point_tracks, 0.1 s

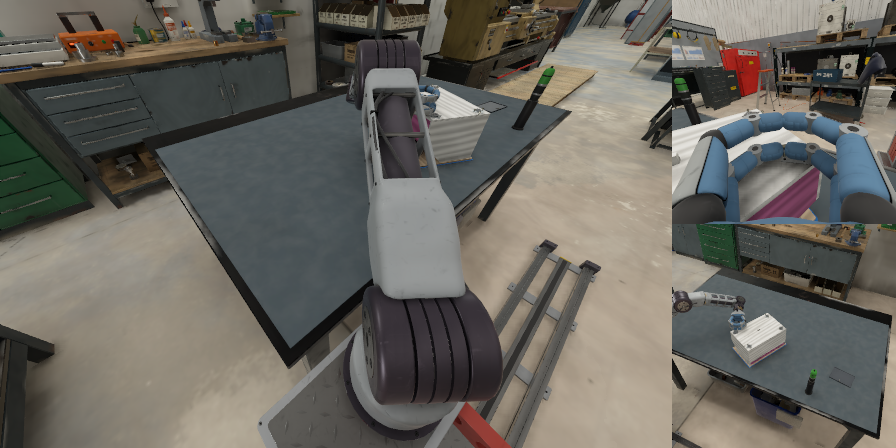R 309 -367 697, 94 27 -23, -35 68 -64, 0, tips 18 -7 130, 18 6 129, -18 8 130, -18 -9 130. Base. Camera 439, 0 -70 -72
0: (397.7, 95.9, 0.724)
1: (437.5, 100.5, 0.703)
2: (437.1, 102.7, 0.690)
3: (0.018, -0.007, 0.130)
4: (0.018, 0.006, 0.129)
5: (-0.018, 0.008, 0.130)
6: (-0.018, -0.009, 0.130)
base: (0.000, 0.000, 0.000)

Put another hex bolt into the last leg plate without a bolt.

0: (397.3, 96.2, 0.725)
1: (437.1, 100.8, 0.704)
2: (436.6, 103.1, 0.691)
4: (0.018, 0.004, 0.129)
5: (-0.018, 0.004, 0.128)
6: (-0.018, -0.006, 0.128)
